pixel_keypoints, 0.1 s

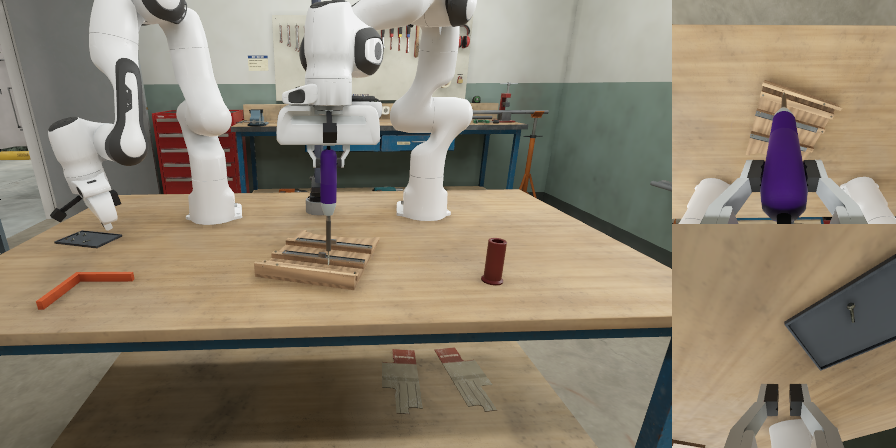R -637 0 1089, 10 88 47, -67 -29 68, 9. L -15 -126 790, -1 94 33, -100 1 -4, 33. Camera 1186, 0 -94 -33

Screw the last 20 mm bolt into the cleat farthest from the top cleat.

R249438513267501507261496509 L492311499486404500497404499
